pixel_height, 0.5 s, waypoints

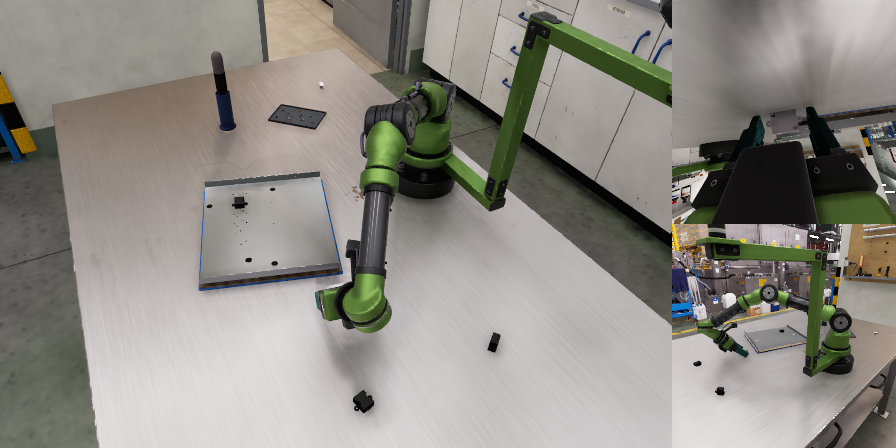R 7 732 604, -19 70 68, -96 0 -27, 62. Camera 752, 0 67 74, 100 0 0

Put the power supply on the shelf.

R335286035450500486500
